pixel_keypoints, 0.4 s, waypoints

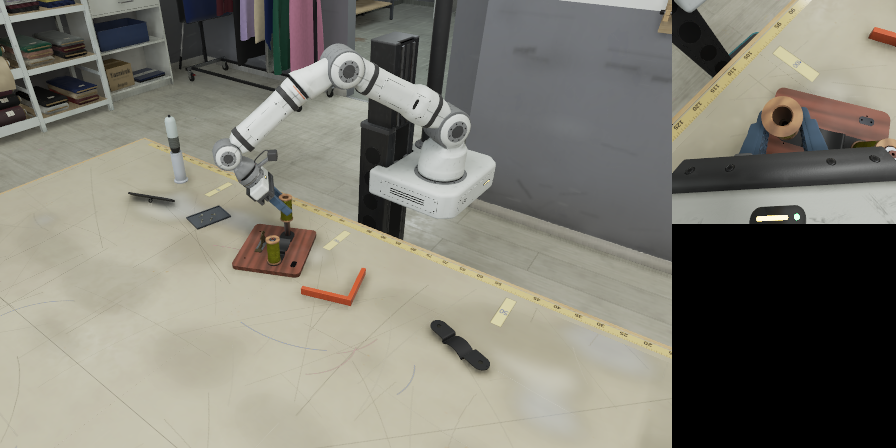R -140 -49 1395, 64 59 50, 14 55 -82, 33. Base. Camera 844, 0 -83 -55

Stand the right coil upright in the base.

R420451515450487506450492524 B500500500
